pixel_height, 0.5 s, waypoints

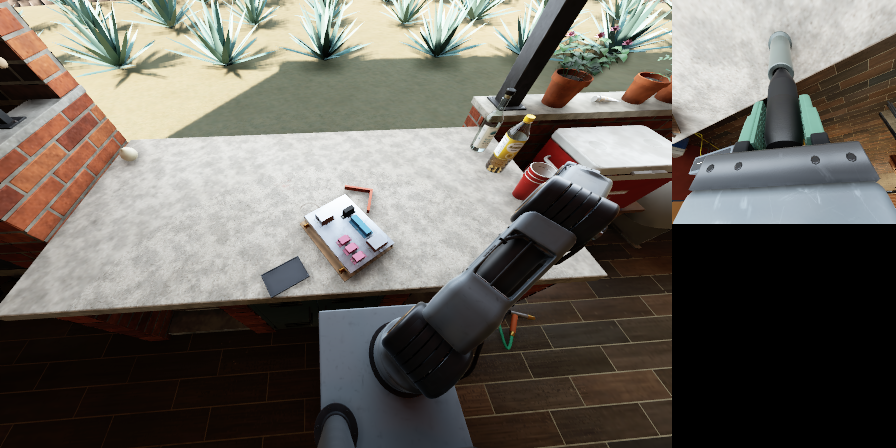R 602 584 402, -5 98 -17, 96 0 -30, 37. Base. Head -4 54. Camera 764, 0 81 59, 100 0 0

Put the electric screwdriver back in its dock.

R524229177500500500463 B500500500 E499500
